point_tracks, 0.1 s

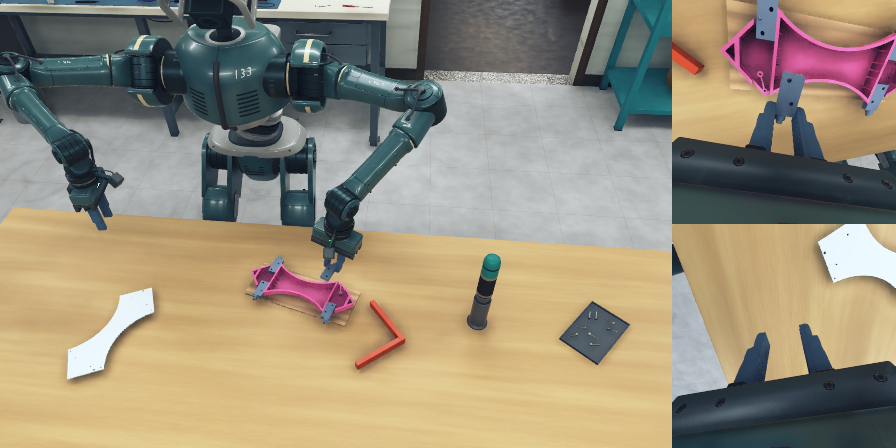R -572 -12 1363, 7 73 68, 1 68 -73, 37. L -7 98 1353, -10 69 72, -88 -40 26, 21. Base. Camera 1123, -4 -70 -72
0: (84.9, 180.1, 1.281)
1: (106.5, 210.4, 1.384)
2: (99.7, 226.0, 1.342)
10: (337.0, 229.8, 1.267)
11: (324.9, 259.7, 1.358)
12: (339.6, 266.6, 1.347)
base: (0.000, 0.000, 0.000)

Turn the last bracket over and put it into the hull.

0: (83.5, 180.9, 1.287)
1: (94.6, 209.7, 1.390)
2: (88.4, 225.7, 1.350)
10: (340.3, 234.9, 1.276)
11: (334.6, 265.9, 1.367)
12: (347.5, 270.0, 1.358)
